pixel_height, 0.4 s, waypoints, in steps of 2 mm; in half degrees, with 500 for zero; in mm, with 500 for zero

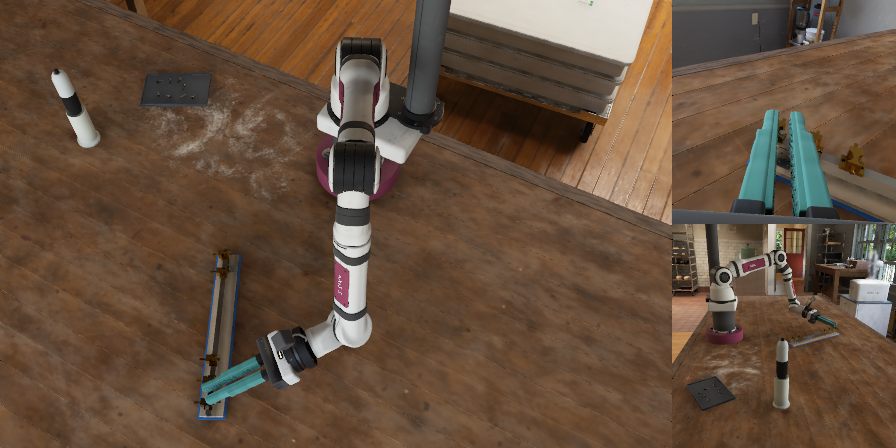R -206 1036 363, -90 25 -35, -36 -1 93, 9. Camera 1848, -1 84 55, 100 1 0

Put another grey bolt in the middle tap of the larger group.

R207371415488518494501
